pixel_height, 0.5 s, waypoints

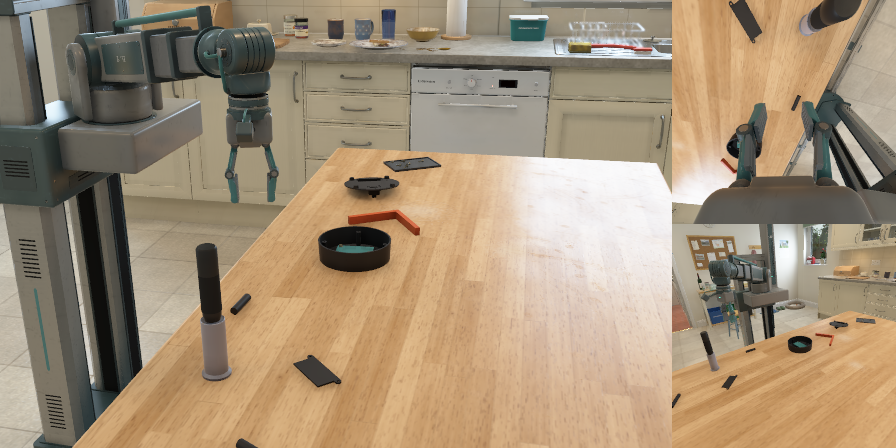R -141 404 1213, 0 100 -4, -100 0 -7, 46. Base. Camera 674, -1 36 93, 100 2 0

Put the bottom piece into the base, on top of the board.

R295168269500485500496
